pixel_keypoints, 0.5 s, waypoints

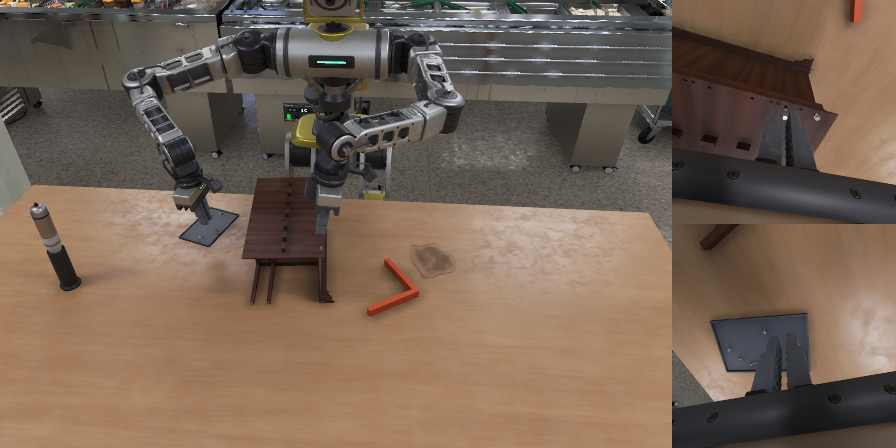R -333 -15 1359, 12 72 68, -29 68 -67, 7. L -32 6 1144, -15 79 60, 5 61 -79, 6. Base. Camera 888, -1 -79 -61

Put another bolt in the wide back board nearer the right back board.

R360449532369500528368512522 L492435502484508504484500499
